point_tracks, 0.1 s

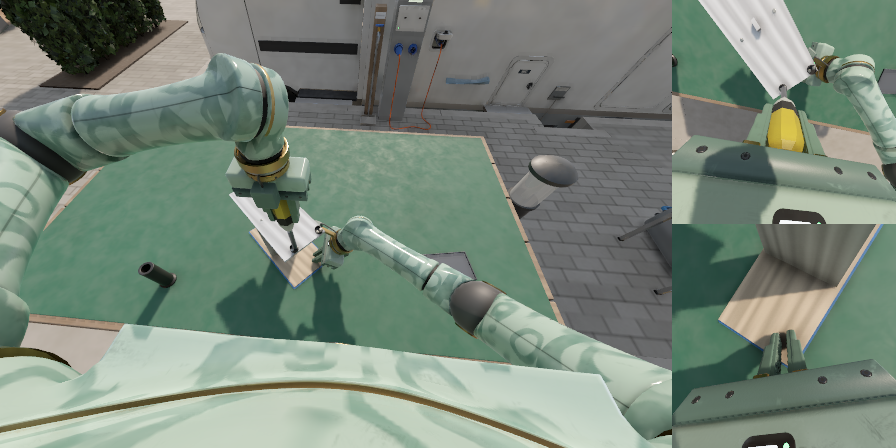R -61 106 713, -57 40 71, 9 -84 54, 10. L -97 -18 418, 0 54 84, 100 7 -5, 33. Base. Head 5 57. Camera 676, 0 -55 -84
0: (337.5, 243.5, 0.628)
1: (315.1, 260.6, 0.705)
2: (316.3, 252.1, 0.721)
10: (266.5, 164.8, 0.317)
11: (297.1, 214.5, 0.417)
12: (269.2, 212.5, 0.419)
base: (0.000, 0.000, 0.000)
head: (0.094, 0.991)

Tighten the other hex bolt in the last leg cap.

0: (337.5, 243.8, 0.629)
1: (315.2, 260.9, 0.706)
2: (316.4, 252.3, 0.722)
10: (268.2, 164.7, 0.319)
11: (289.7, 213.5, 0.420)
12: (279.2, 212.8, 0.421)
